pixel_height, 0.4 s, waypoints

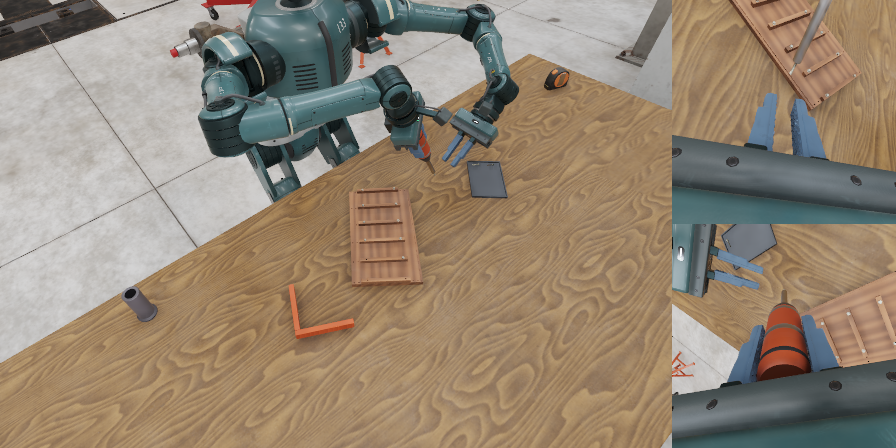R 147 598 726, 37 89 29, -23 38 -90, 36. L 248 720 806, -60 63 -48, -69 -12 71, 17. Base. Camera 851, -5 76 64, 100 7 0

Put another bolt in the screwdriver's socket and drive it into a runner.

R407155248502527516464 L458156119538467507500 B500500500
